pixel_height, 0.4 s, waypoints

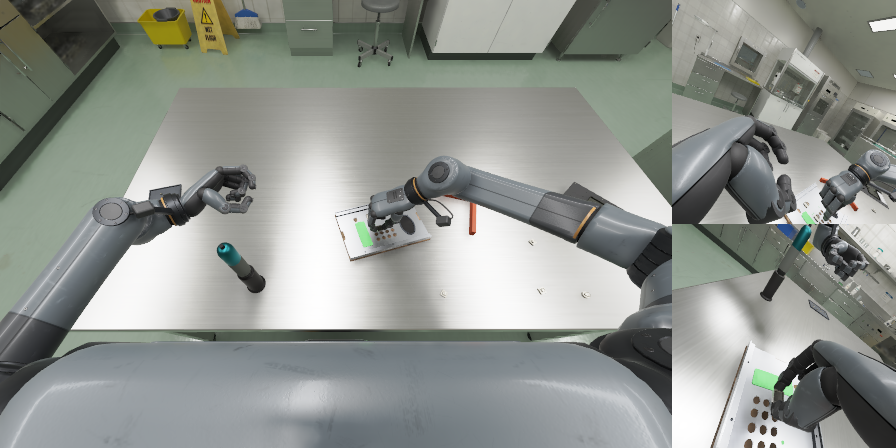R 119 596 340, -4 100 0, -100 -4 4, 2, tips 16 33 124, 25 59 125, 6 44 67, -13 42 59. L -172 431 322, 94 34 -3, -9 15 -98, 4, tips 17 -31 108, 25 -61 109, 6 -43 75, -13 -40 67. Base. Head 0 60. Camera 649, 0 87 50, 100 0 0

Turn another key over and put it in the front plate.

R376227040500498496498t501506499i500494498m500500500r500499500 L251194216510500500499t500500500i500500500m500500500r500500500 B500500500 E499500
